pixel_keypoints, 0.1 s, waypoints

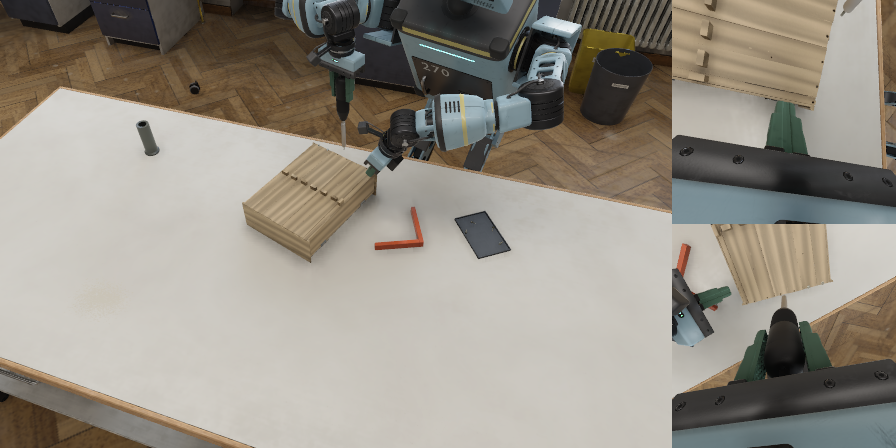R 16 -340 1357, 3 68 74, -78 -44 44, 36. L 95 -143 1412, -32 40 86, 60 -61 51, 0. Base. Camera 1107, -2 -66 -75

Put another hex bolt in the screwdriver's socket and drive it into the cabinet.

R503248507507311513501307502 L540383510528417509524423509 B500500500
